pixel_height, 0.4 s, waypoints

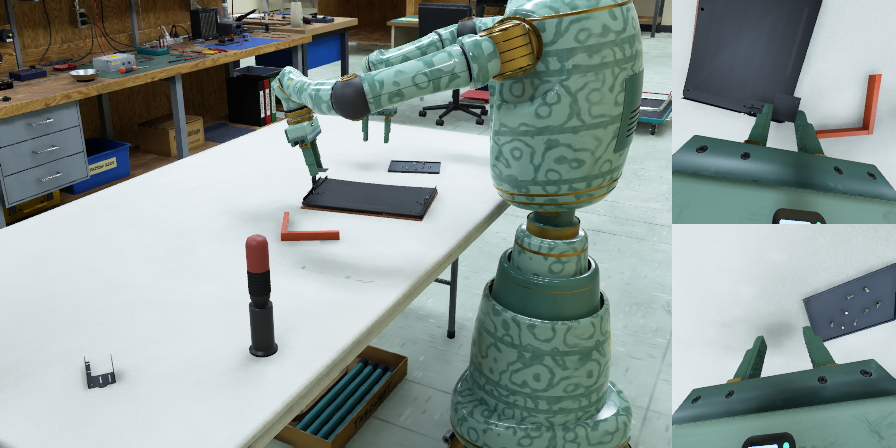R 107 567 2016, -2 100 0, 95 2 -32, 52. L -59 545 1671, 26 96 -9, -25 -2 -97, 31. Base. Camera 648, -1 38 92, 100 2 0

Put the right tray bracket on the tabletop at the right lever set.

R375137080500500500500 L314168098503508501469 B500500500
